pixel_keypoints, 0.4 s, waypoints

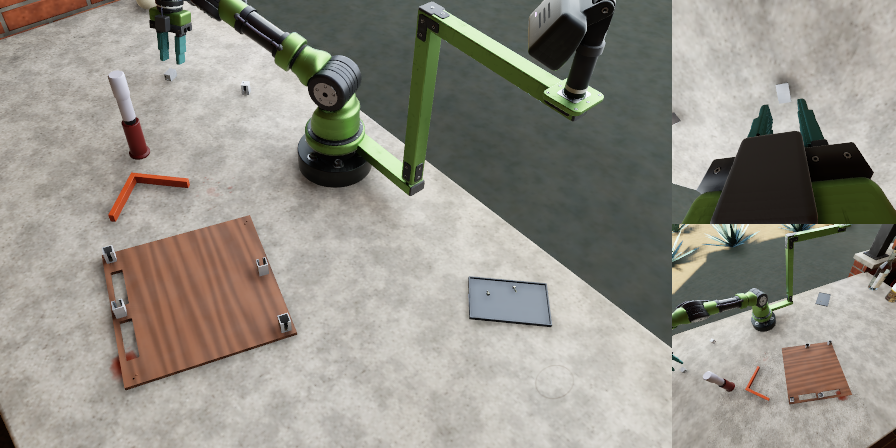R -429 -438 1651, -9 83 55, -93 -27 25, 38. Camera 970, 0 -68 -74

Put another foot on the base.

R335200513347270513328264513
